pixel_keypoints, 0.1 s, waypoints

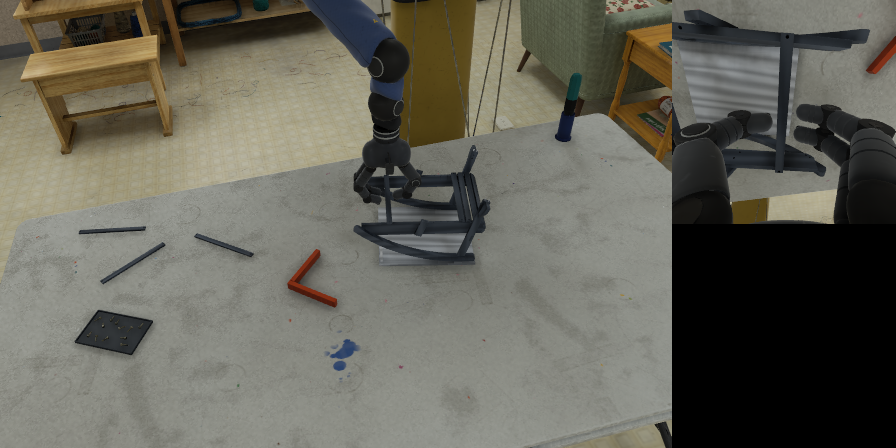R 126 -63 1432, 7 75 66, -100 3 6, 26, tips 0 -25 159, 15 23 160, -15 23 161. Base. Camera 1038, -7 -75 -66

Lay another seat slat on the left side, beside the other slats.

R549400500558460500542461499t500505500i500496500m500495500 B500500500
